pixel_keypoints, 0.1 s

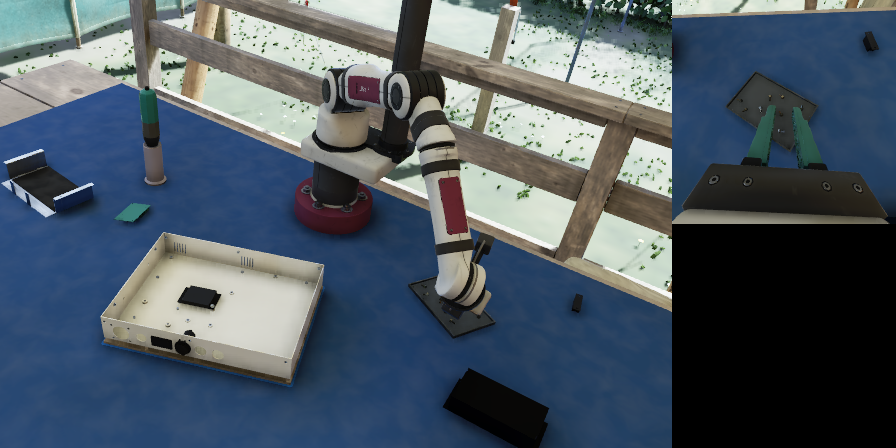R 229 137 1080, 23 24 95, 81 49 -32, 24. Camera 768, 9 -81 -58

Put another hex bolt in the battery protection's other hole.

R625620501626609500648628497
